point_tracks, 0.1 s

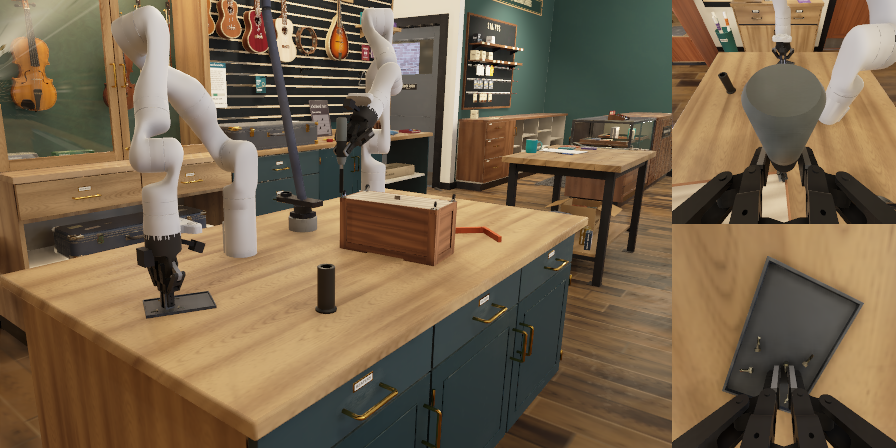R -369 159 1154, -1 97 24, 73 17 -67, 8. L 24 -224 1553, -49 77 -41, -77 -16 62, 30. Camera 464, 1 -97 -24
0: (162.2, 242.9, 1.126)
1: (162.9, 294.1, 1.164)
2: (169.5, 297.4, 1.145)
10: (362.1, 118.7, 1.603)
11: (336.5, 146.1, 1.569)
12: (349.7, 147.3, 1.538)

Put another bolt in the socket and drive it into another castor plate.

0: (162.4, 243.7, 1.127)
1: (163.4, 294.9, 1.164)
2: (169.4, 298.0, 1.147)
10: (362.2, 118.5, 1.603)
11: (340.5, 146.2, 1.559)
12: (345.8, 146.7, 1.547)
